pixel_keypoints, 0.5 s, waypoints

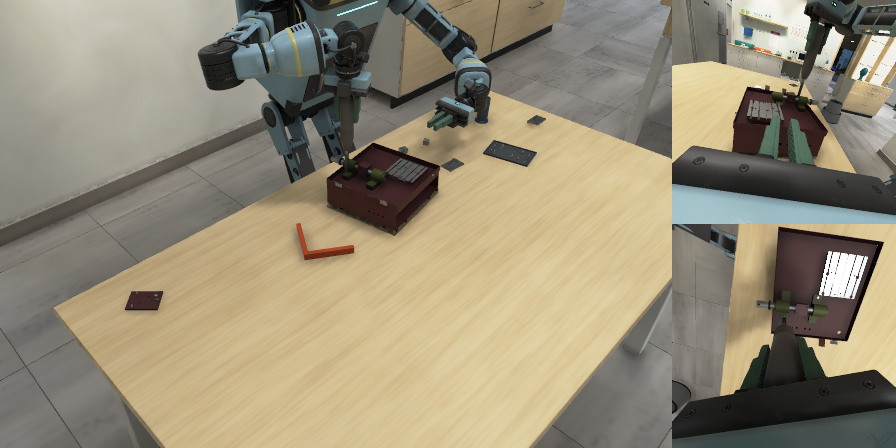R 30 -282 1531, 0 78 62, 96 17 -22, 36. L 290 -294 1727, -72 50 -49, -69 -45 56, 13. Base. Camera 1768, 0 -78 -62

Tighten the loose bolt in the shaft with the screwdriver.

R546259493540324491548325496 L621327500592348500601354500 B500500500
